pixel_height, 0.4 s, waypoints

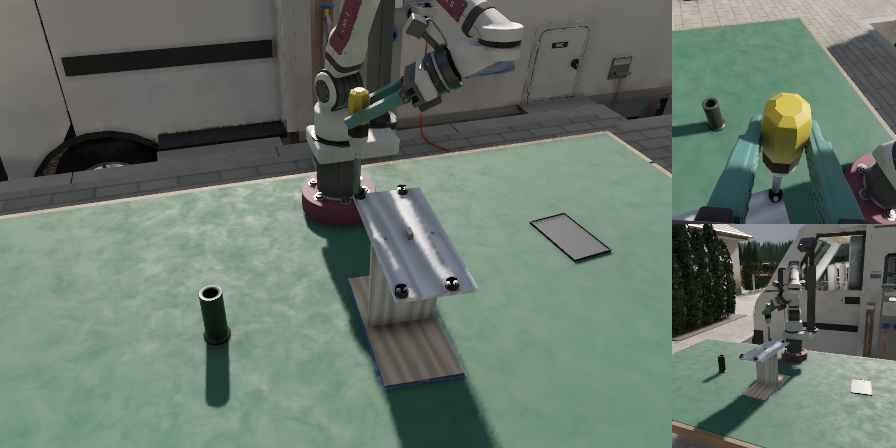R 30 393 851, -84 53 13, 14 -1 99, 33. Camera 745, 0 58 81, 100 0 0

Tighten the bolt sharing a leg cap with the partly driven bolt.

R354114352499499500467
